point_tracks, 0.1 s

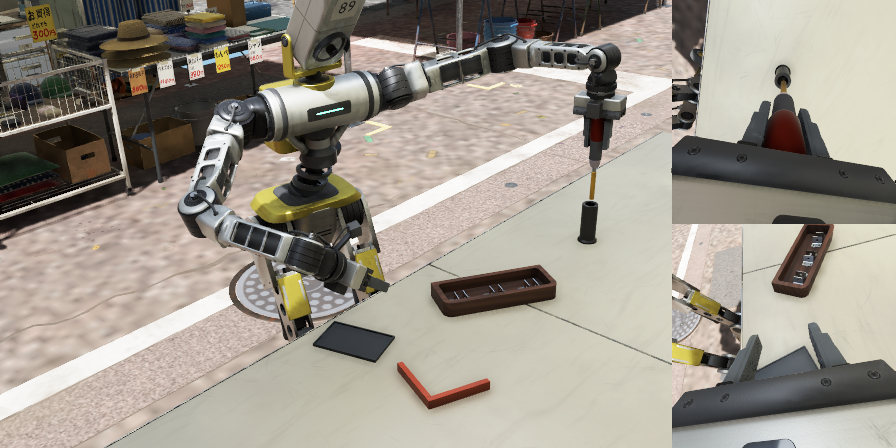R 71 116 1548, 61 28 74, 69 27 -67, 60. L 635 -197 1843, 8 89 45, 80 21 -56, 34. Base. Camera 930, -6 -90 -43
0: (333.8, 266.0, 1.460)
1: (356.1, 273.5, 1.575)
2: (384.2, 286.1, 1.521)
10: (599.5, 94.4, 1.789)
11: (606.8, 143.8, 1.828)
12: (584.6, 140.4, 1.858)
base: (0.000, 0.000, 0.000)

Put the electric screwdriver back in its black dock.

0: (333.6, 266.1, 1.460)
1: (355.9, 273.5, 1.575)
2: (384.1, 286.0, 1.521)
10: (598.6, 96.9, 1.793)
11: (603.9, 145.8, 1.833)
12: (585.8, 143.0, 1.859)
